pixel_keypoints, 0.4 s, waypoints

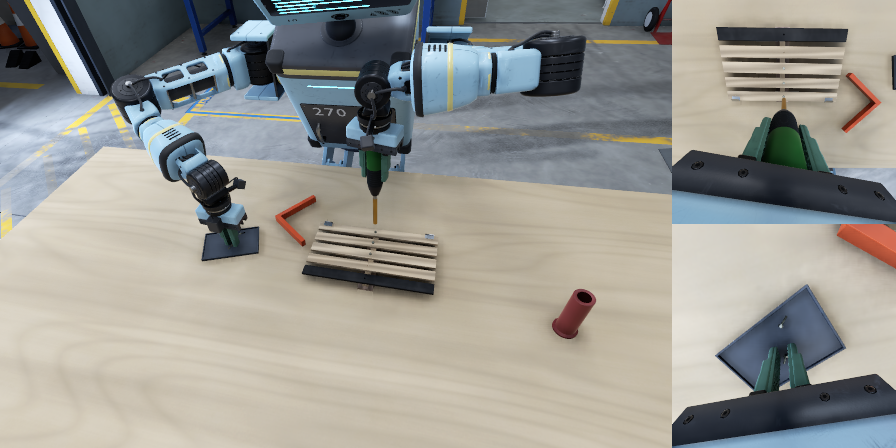R -277 44 1050, 7 70 71, 96 15 -25, 13. L 88 -115 892, 7 71 70, -89 -27 37, 37. Base. Camera 767, -7 -71 -70

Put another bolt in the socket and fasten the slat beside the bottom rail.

R382473497388520499402524496 L537351499533421492541424507 B500500500
